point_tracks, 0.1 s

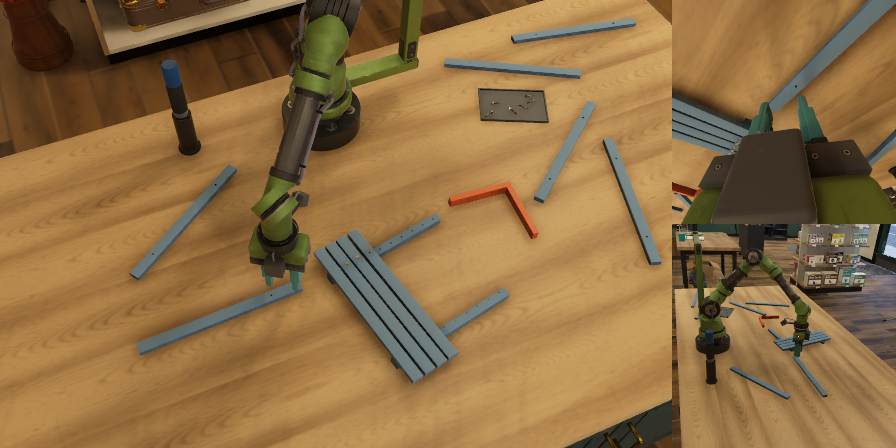R -94 98 1300, 0 58 82, -98 -17 12, 38. Camera 1171, -1 -57 -82
0: (277.9, 240.4, 1.202)
1: (298.2, 280.5, 1.296)
2: (267.0, 274.9, 1.304)

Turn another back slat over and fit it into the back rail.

0: (276.2, 241.3, 1.202)
1: (294.8, 285.1, 1.292)
2: (267.1, 272.0, 1.308)
